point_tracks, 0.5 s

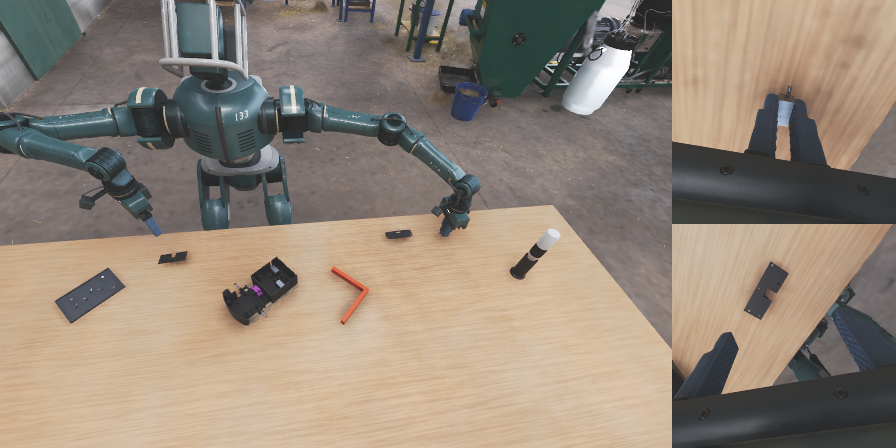R -532 -4 899, 0 64 76, -76 -49 42, 92. L 381 25 1119, -7 66 75, -19 -75 64, 12. Base. Camera 863, 6 -65 -75
0: (124.7, 190.9, 0.807)
1: (156.9, 231.6, 0.876)
2: (136.4, 212.1, 0.923)
10: (455.7, 206.4, 1.028)
11: (441.9, 226.6, 1.129)
12: (445.6, 233.7, 1.108)
base: (0.000, 0.000, 0.000)

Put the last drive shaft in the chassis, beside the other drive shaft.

0: (123.2, 198.2, 0.793)
1: (163.4, 235.2, 0.852)
2: (153.0, 217.0, 0.916)
10: (446.6, 200.8, 0.982)
11: (426.6, 222.3, 1.077)
12: (430.8, 229.0, 1.060)
